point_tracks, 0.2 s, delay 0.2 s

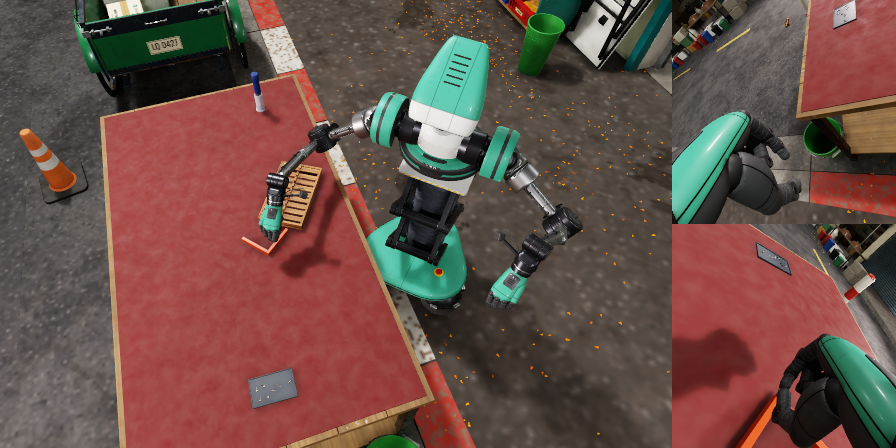R -220 51 1775, 0 63 77, -25 75 -61, 0, tips 17 38 106, 19 51 108, 7 43 71, -10 40 64, -21 39 57. L 475 229 1429, 1 56 83, 67 -62 41, 14, tips 15 -26 124, 15 -67 126, 6 -43 75, -10 -40 66, -21 -39 59. Base. Camera 1579, -2 -56 -83
0: (273.2, 216.0, 1.682)
1: (277.1, 234.6, 1.781)
2: (275.4, 238.7, 1.769)
3: (0.017, 0.038, 0.106)
4: (0.019, 0.051, 0.108)
5: (0.007, 0.043, 0.071)
6: (-0.010, 0.040, 0.064)
7: (-0.021, 0.039, 0.057)
10: (503.9, 280.6, 1.330)
11: (495.5, 295.1, 1.436)
12: (489.5, 302.8, 1.422)
13: (0.015, -0.026, 0.124)
14: (0.015, -0.067, 0.126)
15: (0.006, -0.043, 0.075)
16: (-0.010, -0.040, 0.066)
17: (-0.021, -0.039, 0.059)
base: (0.000, 0.000, 0.000)

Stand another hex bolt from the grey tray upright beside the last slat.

0: (276.3, 194.8, 1.741)
1: (280.1, 214.6, 1.839)
2: (278.5, 218.3, 1.826)
3: (0.017, 0.039, 0.106)
4: (0.020, 0.050, 0.107)
5: (0.007, 0.043, 0.072)
6: (-0.010, 0.040, 0.063)
10: (503.9, 280.6, 1.330)
11: (495.5, 295.0, 1.436)
12: (489.5, 302.8, 1.422)
14: (0.016, -0.067, 0.125)
